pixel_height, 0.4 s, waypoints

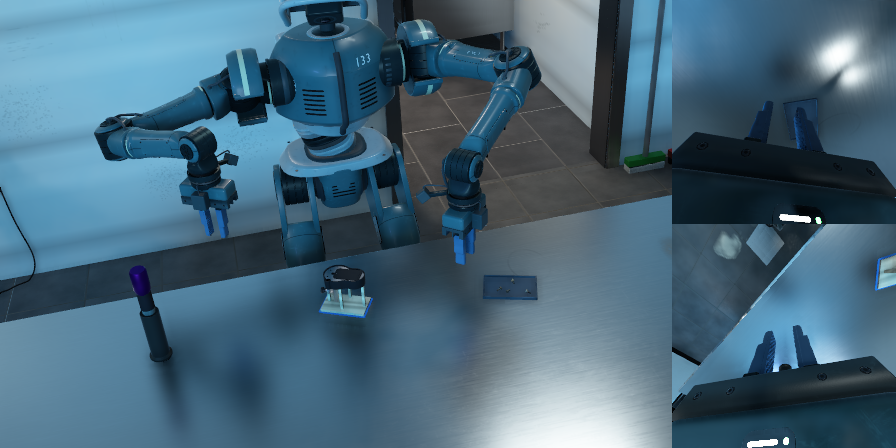R -359 958 1509, 0 100 0, 93 0 -36, 26. L 166 1015 1427, 0 100 0, 54 0 84, 31. Base. Camera 1130, -6 54 84, 99 10 0

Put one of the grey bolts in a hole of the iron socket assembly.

R216229172500500500500 L516262080500513499495 B500500500
